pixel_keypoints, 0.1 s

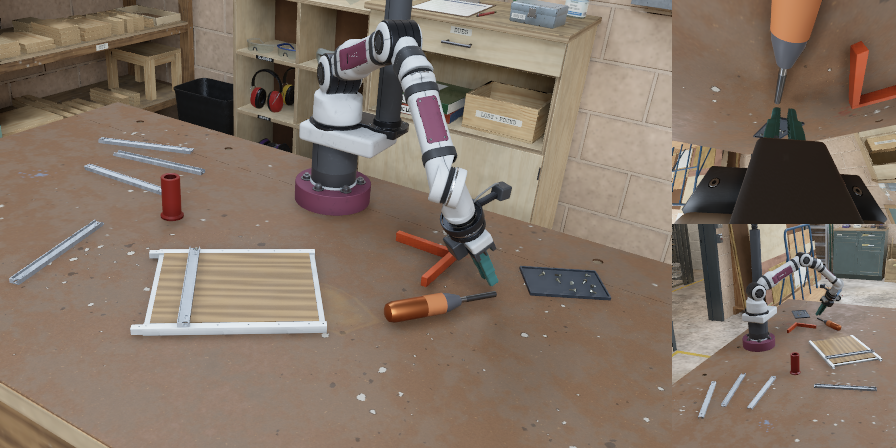R 266 89 1244, 40 61 69, -43 -54 73, 10. Camera 690, 6 -89 -46

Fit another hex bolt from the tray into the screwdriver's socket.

R661496519672575516661560516
